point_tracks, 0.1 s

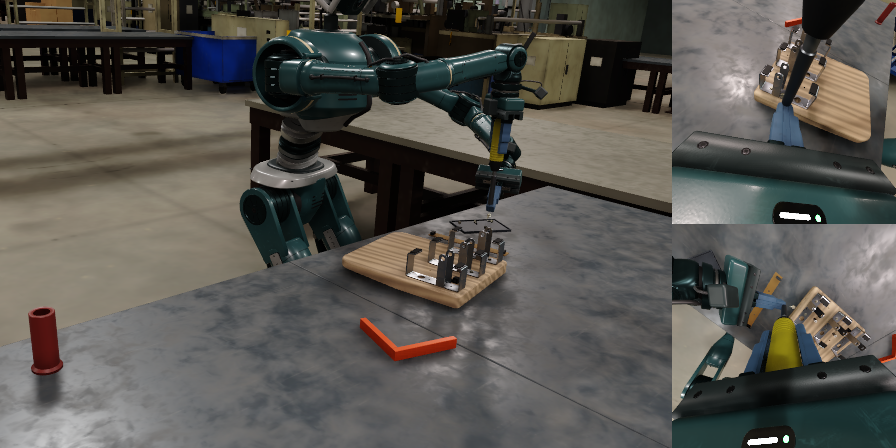R 390 -185 1549, -5 95 31, 23 31 -92, 33. L 386 -45 1606, -34 73 -59, -93 -16 34, 0. Base. Camera 1353, 5 -94 -33
0: (503.8, 95.5, 1.512)
1: (492.2, 143.8, 1.573)
2: (502.5, 148.2, 1.524)
10: (499.2, 171.9, 1.677)
11: (485.9, 204.2, 1.609)
12: (494.0, 205.4, 1.603)
base: (0.000, 0.000, 0.000)

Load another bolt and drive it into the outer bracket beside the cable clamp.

0: (503.6, 94.2, 1.509)
1: (495.3, 143.9, 1.557)
2: (499.2, 145.6, 1.538)
10: (499.1, 171.4, 1.676)
11: (485.7, 203.3, 1.608)
12: (493.9, 204.6, 1.601)
